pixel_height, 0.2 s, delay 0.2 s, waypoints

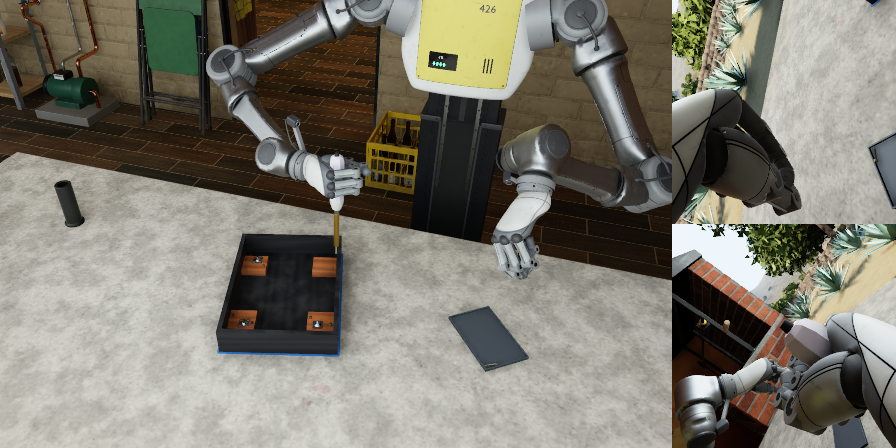R 75 583 972, 100 -5 -1, -1 -4 -100, 0, tips 23 66 114, 22 44 69, 5 43 69, -10 40 64. L 335 671 755, 30 85 -43, 80 3 60, 0, tips 19 -47 121, 20 -54 123, 7 -49 68, -11 -47 60. Base. Camera 863, 0 59 81, 100 0 0

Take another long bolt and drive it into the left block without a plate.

R367185239499502500500t501503497i500506494m500503496r500507494 L555279212516464515500t502481491i504518488m500500501r500501501 B500501500
